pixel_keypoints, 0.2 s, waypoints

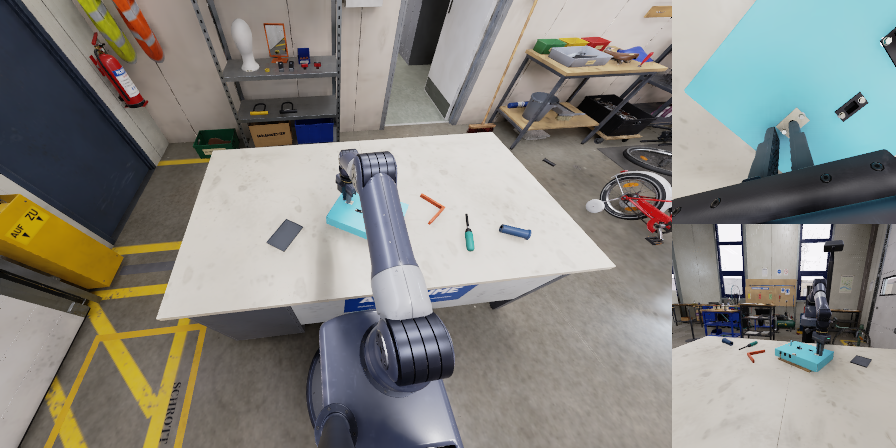R 49 -113 1024, 0 59 81, 61 64 -47, 15. Base. Head -6 54. Camera 843, 0 -59 -81

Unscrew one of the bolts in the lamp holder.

R511432500509459498510464502 B500501500
